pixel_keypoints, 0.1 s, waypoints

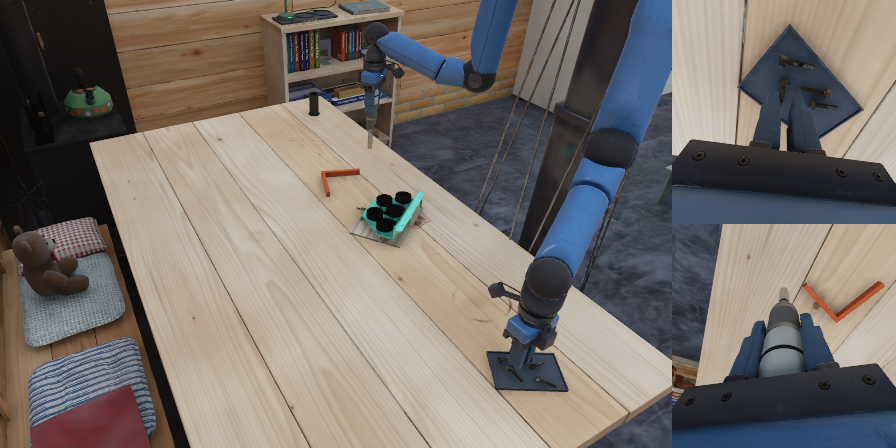R 116 -376 1619, -1 80 60, -44 53 -72, 36. L 378 276 1036, -2 80 60, 85 -30 43, 13. Base. Camera 891, 1 -80 -60

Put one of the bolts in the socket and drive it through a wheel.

R537270501535323493533326509 L695636501687692501675702501 B500508500
